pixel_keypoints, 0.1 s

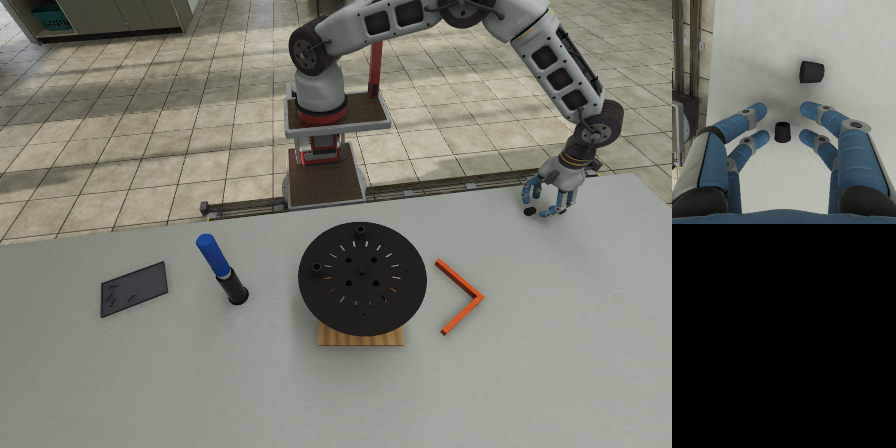R 562 -57 838, 5 61 79, 46 69 -56, 36, tips 18 -26 147, 18 26 147, -18 26 146, -18 -26 147. Base. Camera 672, -3 -62 -78

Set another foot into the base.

R725420502694459499708477504t500500499i500500500r500499500
